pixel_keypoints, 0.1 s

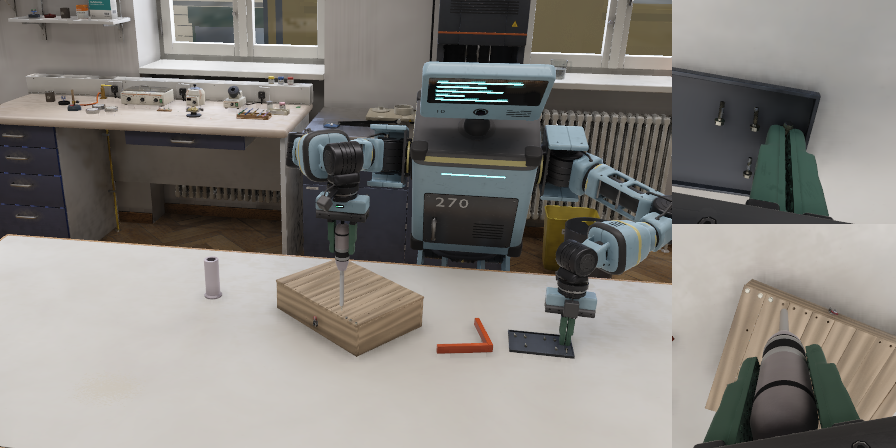R 14 52 1589, -1 93 37, -97 -10 23, 33. L 547 276 1685, -3 95 30, 97 10 -22, 2. Base. Camera 1643, 1 -93 -37

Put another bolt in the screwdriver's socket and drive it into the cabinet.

R506462500510538502501537497 L733602500729671501723670500
